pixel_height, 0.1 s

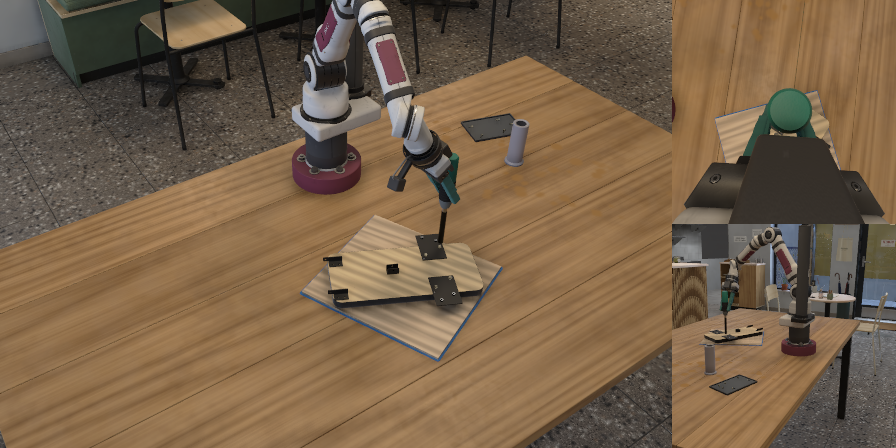R 217 866 1098, 40 87 29, 59 0 -81, 30. Camera 1045, 0 65 76, 100 0 0

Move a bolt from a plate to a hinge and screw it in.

R446194173500500500471
